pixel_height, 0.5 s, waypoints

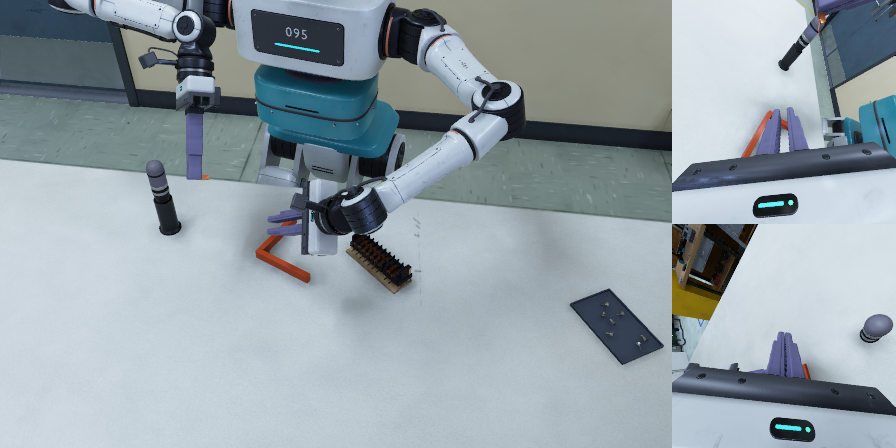R -259 729 870, -2 75 -66, -40 60 69, 1. L -116 842 847, -62 61 49, 1 -61 79, 12. Base. Camera 961, 0 70 71, 100 0 0

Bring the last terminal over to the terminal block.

R239205169484490509499 L274224120500500500500 B500500500
